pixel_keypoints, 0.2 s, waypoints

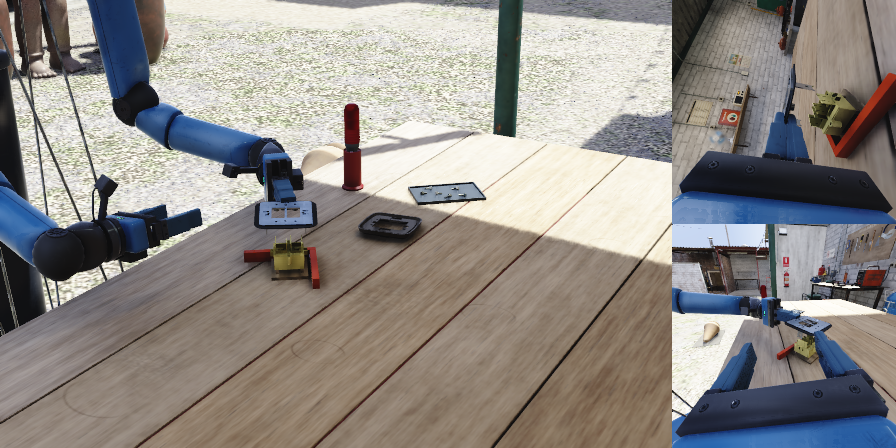R -263 -13 1555, 67 -26 69, 73 8 -68, 82. L -88 -41 1696, 23 42 -88, 0 90 43, 4. Base. Camera 740, -2 -92 -39

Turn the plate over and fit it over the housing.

R291505498330492502368476503 L441434502452476501452463503 B500500500
